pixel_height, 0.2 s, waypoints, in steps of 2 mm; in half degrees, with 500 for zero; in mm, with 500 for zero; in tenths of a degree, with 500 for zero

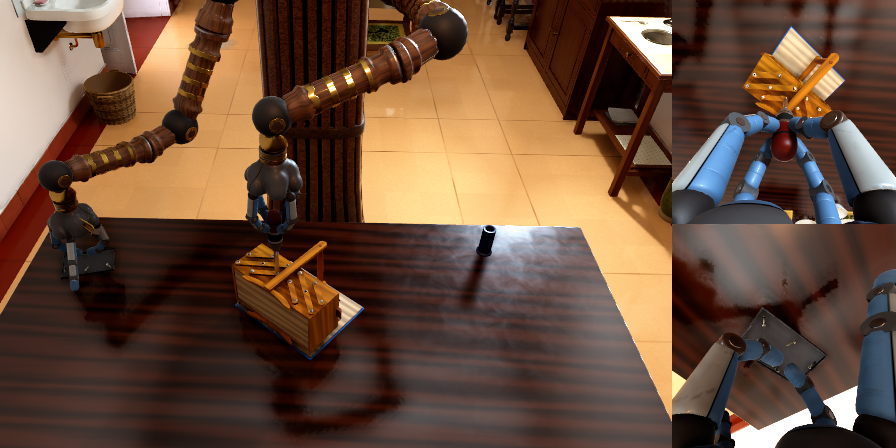R -710 1169 1180, 0 100 0, -99 0 -14, 11, tips 0 -15 163, 142 0 162, 0 15 163, -146 0 158. L -131 884 1008, -4 100 -1, 72 4 70, 28, tips 0 23 177, 22 0 177, 0 -24 178, -24 0 178. Base. Camera 1982, 1 66 75, 100 -2 0

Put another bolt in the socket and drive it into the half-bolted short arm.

R085253406500500500501t500500500i504500496m500500500r500500500 L273222548500500500485t503472482i462500473m500542469r536500475 B500500500
